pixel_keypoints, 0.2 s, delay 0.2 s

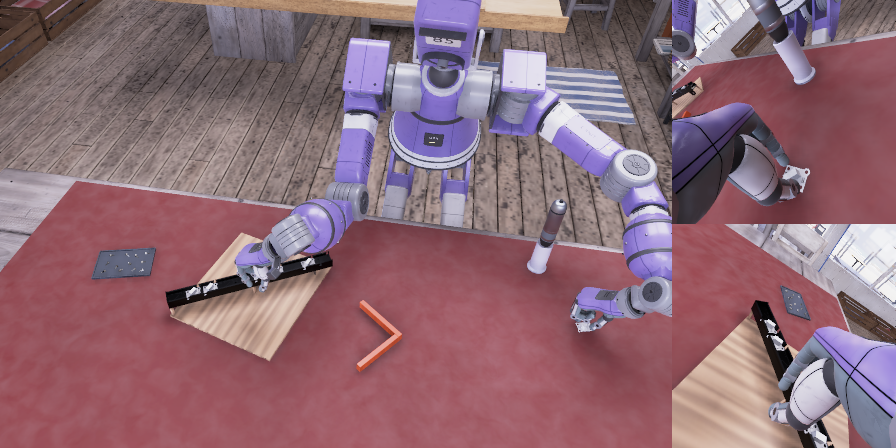R -187 141 1270, 0 72 70, -90 -30 31, 9, tips 15 30 124, 15 64 125, 6 44 74, -10 40 66. L 584 227 1280, 1 72 70, 74 47 -49, 9, tips 15 -29 125, 15 -64 126, 6 -43 74, -10 -40 66. Base. Camera 1082, -1 -72 -70

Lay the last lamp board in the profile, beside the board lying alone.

R413536500423591501415587499t500500500i500499500m500499500r500500500 L763597504754651502739639505t500500500i500500500m500500500r500500500 B500500500
